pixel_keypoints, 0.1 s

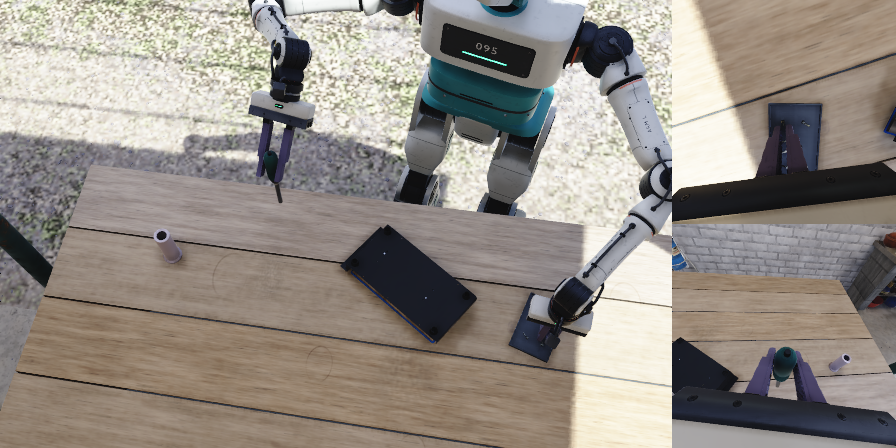R -142 -109 1546, -21 92 33, -94 -28 19, 31. L 490 263 1679, 4 45 89, -95 -27 18, 8. Base. Camera 1661, -4 -45 -89

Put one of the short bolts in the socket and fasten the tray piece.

R444343500442427500425419499 L718642504699664504713671504 B500500500
